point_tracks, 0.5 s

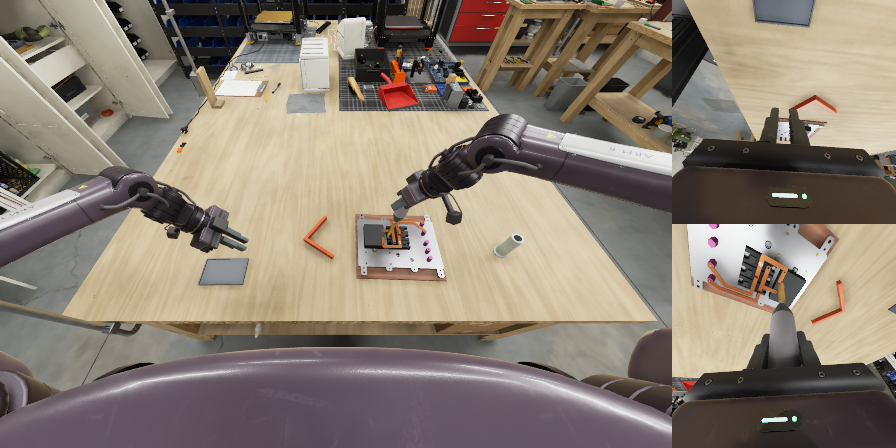R 183 -58 625, -27 24 93, -85 39 -34, 36. L -269 57 642, 55 47 69, 0 -82 57, 15. Base. Head 0 55. Camera 729, 0 -57 -82
0: (428.9, 185.1, 0.513)
1: (408.0, 198.7, 0.635)
2: (392.9, 205.8, 0.616)
10: (200.8, 223.1, 0.560)
11: (242.5, 237.7, 0.652)
12: (239.7, 248.2, 0.633)
base: (0.000, 0.000, 0.000)
head: (-0.002, 0.959)

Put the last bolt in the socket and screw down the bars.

0: (429.0, 190.5, 0.531)
1: (407.1, 205.7, 0.647)
2: (401.7, 208.5, 0.641)
10: (184.7, 226.3, 0.548)
11: (229.5, 240.8, 0.640)
12: (226.2, 251.6, 0.620)
base: (0.000, 0.000, 0.001)
